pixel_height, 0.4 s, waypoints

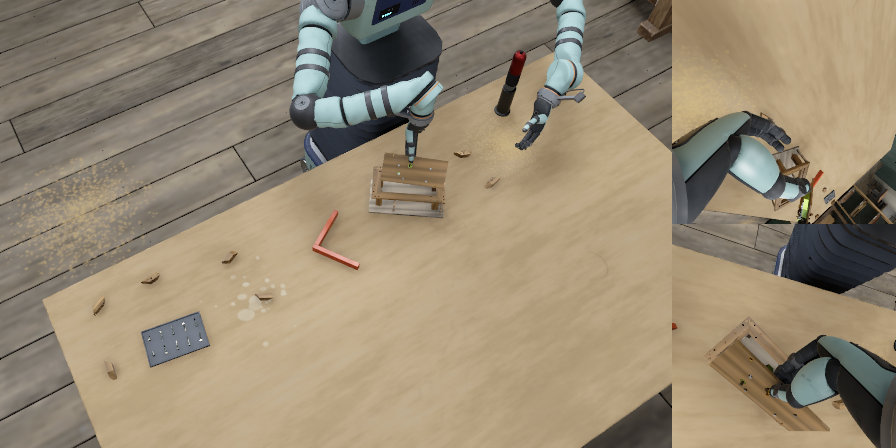R 191 1325 1000, -6 72 -69, 7 69 72, 0, tips 11 33 104, 18 43 105, 4 44 105. L 491 1324 1067, -69 -9 -72, 0 -99 13, 46, tips 12 -10 104, 20 -69 105, 5 -69 105. Base. Camera 1492, 0 86 52, 100 0 0

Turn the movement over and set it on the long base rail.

R408161149499499501500t502522490i499488495m500488493 L522136168500500500501t500500500i500499500m500500500 B500500500
